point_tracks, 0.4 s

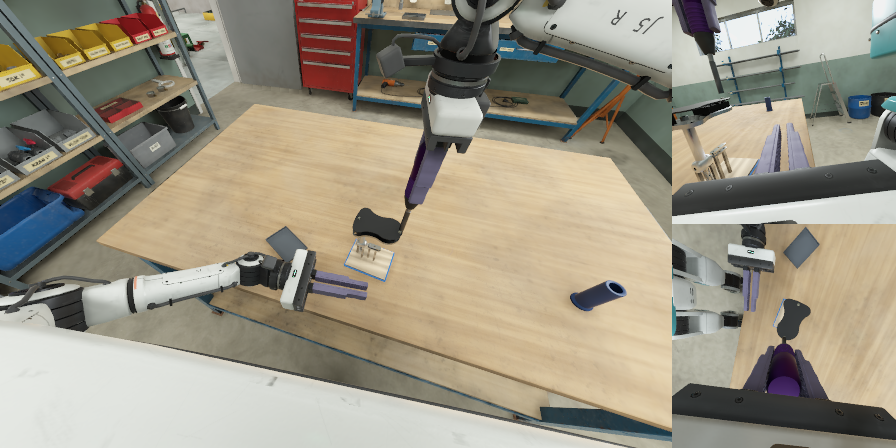R 146 -65 406, 1 61 79, 18 -78 60, 36. L 57 149 500, 98 17 -7, -17 78 -60, 11. Base. Head 10 52. Camera 585, 0 -61 -79
0: (439.5, 123.1, 0.312)
1: (416.4, 198.1, 0.389)
2: (415.1, 176.9, 0.423)
10: (308.2, 279.6, 0.508)
11: (359.9, 296.4, 0.491)
12: (361.4, 283.0, 0.510)
base: (0.000, 0.000, 0.000)
head: (0.175, 0.909)

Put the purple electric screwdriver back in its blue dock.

0: (442.3, 114.4, 0.302)
1: (417.8, 191.0, 0.383)
2: (416.7, 173.4, 0.411)
10: (308.1, 279.7, 0.508)
11: (359.8, 296.5, 0.491)
12: (361.3, 283.1, 0.510)
head: (0.173, 0.908)
